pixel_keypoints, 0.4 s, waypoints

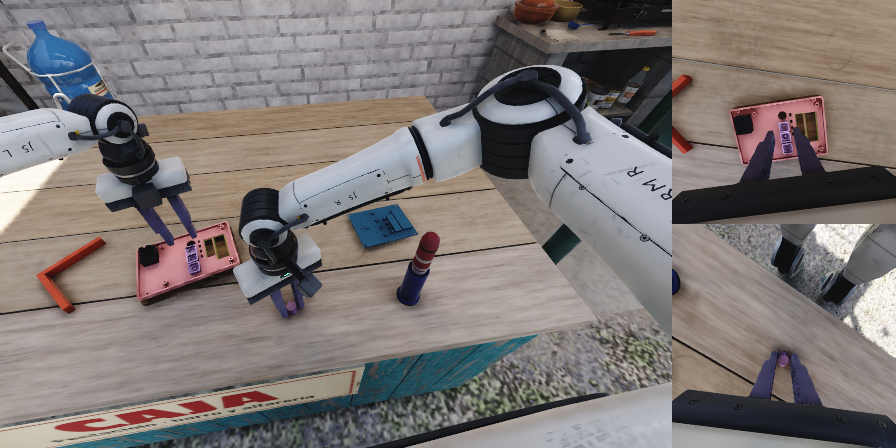R -89 161 559, 1 65 76, -84 42 -35, 25. L -327 22 595, 0 66 76, 91 -32 28, 34. Base. Camera 551, 0 -65 -76

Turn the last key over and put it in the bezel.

R446574505459616496450624512 L317452500 B500500500
